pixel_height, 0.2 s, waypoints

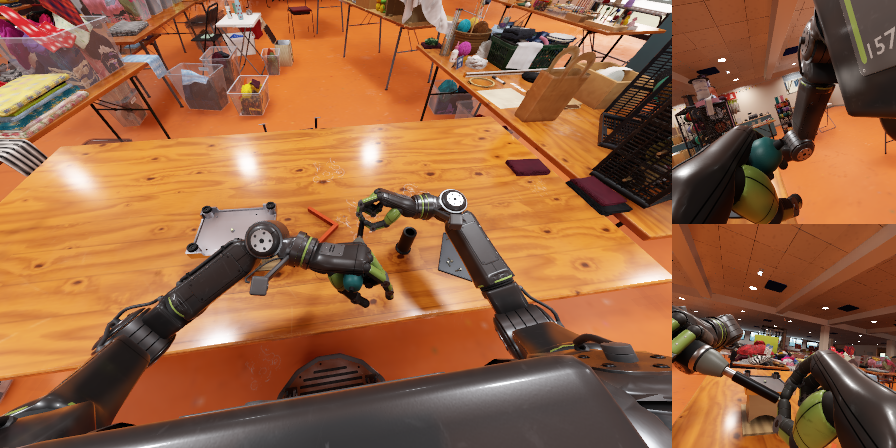R 57 430 339, -79 54 -31, -62 -69 38, 0, tips 18 40 106, 19 54 107, 7 45 62, -10 43 56, -22 42 51. L 72 404 146, 58 71 -39, -79 61 -7, 20, tips 15 -23 124, 15 -71 125, 6 -44 74, -9 -37 71, -21 -33 68. Base. Head -8 52. Camera 611, 0 79 62, 100 0 0

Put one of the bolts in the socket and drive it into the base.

R358222181504506518500t501509495i503487489m500500500r500500500l500500500 L374296208501501500499t500500500i500500500m500500498r499493490l500493483 B500500500
